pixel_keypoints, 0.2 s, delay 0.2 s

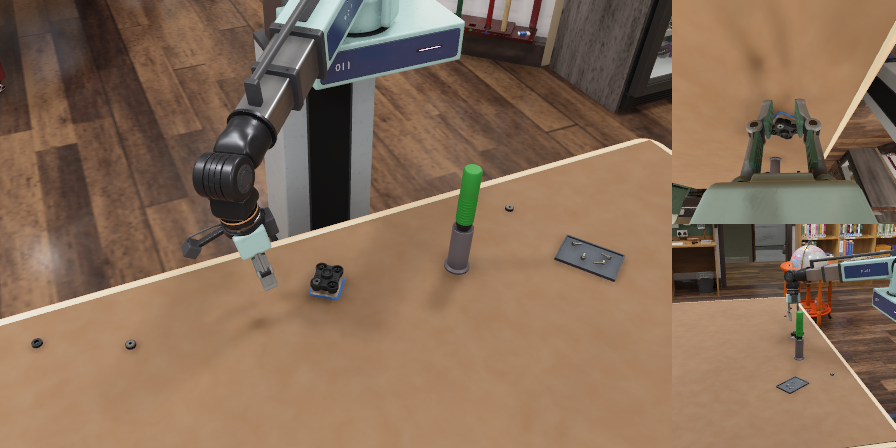R -121 86 1126, 19 68 70, -38 -61 69, 28. Base. Camera 879, 0 -75 -66

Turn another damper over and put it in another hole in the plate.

R328531492371610485371579488
